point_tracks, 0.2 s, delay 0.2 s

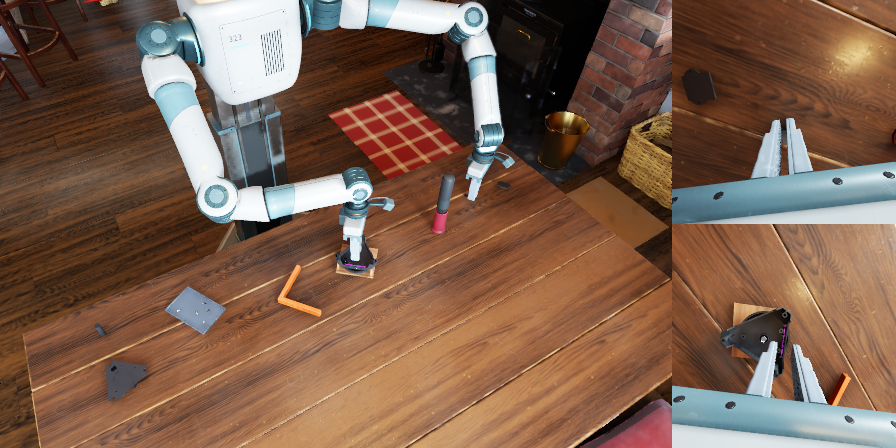R 58 81 1410, 3 69 72, -20 71 -68, 22. L 470 -100 1681, 2 66 75, -52 65 -56, 9. Base. Camera 1220, -2 -66 -75
0: (355.2, 222.3, 1.324)
1: (356.3, 245.9, 1.425)
2: (353.8, 256.7, 1.396)
10: (478.7, 167.9, 1.591)
11: (470.1, 196.5, 1.673)
12: (473.2, 191.4, 1.689)
base: (0.000, 0.000, 0.000)

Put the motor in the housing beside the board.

0: (350.4, 215.6, 1.308)
1: (364.9, 231.2, 1.413)
2: (360.4, 243.7, 1.396)
10: (478.7, 159.4, 1.556)
11: (470.3, 188.7, 1.639)
12: (472.2, 185.0, 1.651)
